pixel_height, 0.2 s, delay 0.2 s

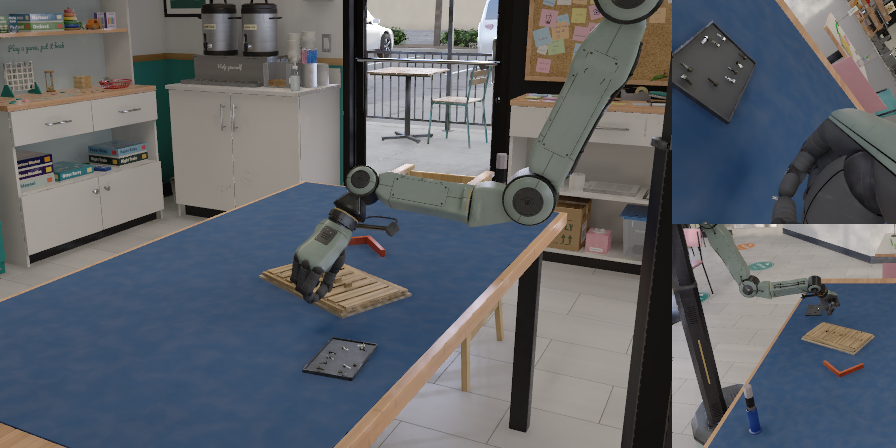R -48 591 1460, -21 97 15, -58 0 -81, 0, tips 22 46 129, 25 66 131, 8 52 84, -13 49 75. Base. Camera 637, 0 28 96, 100 1 0

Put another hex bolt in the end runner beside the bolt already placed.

R297280055518511523500t500501499i500498500m500500501r500500501
